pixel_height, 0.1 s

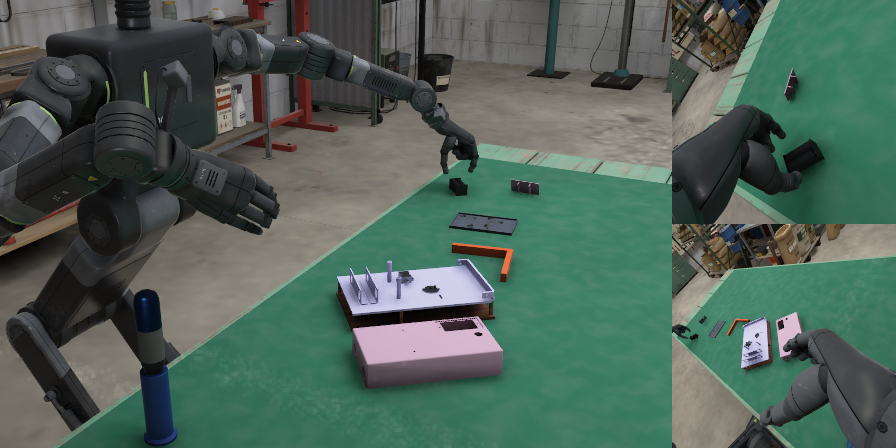R -145 372 1065, -1 53 85, 95 28 -16, 91, tips 15 -6 124, 21 100 125, 4 100 125, -12 100 122, -27 97 106. L 317 654 2048, -1 100 0, -98 0 -18, 34, tips 15 -12 125, 15 -80 126, 6 -43 74, -10 -40 66, -21 -39 60. Base. Camera 719, 0 37 93, 100 1 0

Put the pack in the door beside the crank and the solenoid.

R234191348500500500501t500499500i500500500r500500500l499503498 L458169061500500500470t502472493i503527493m500500497r500500497l500500497 B500500500
